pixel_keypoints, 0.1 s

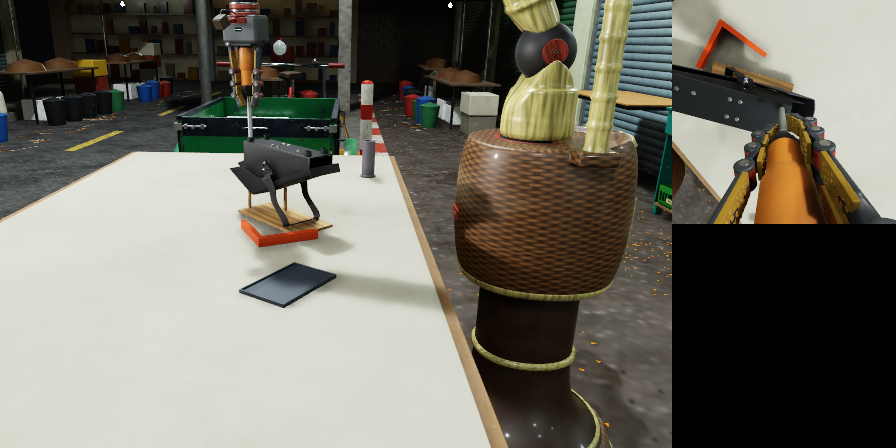R -197 -283 1254, 0 94 33, -89 -15 43, 25. Base. Camera 400, 1 -95 -31

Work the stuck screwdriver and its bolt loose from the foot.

R409231501418314504408313497 B500500500
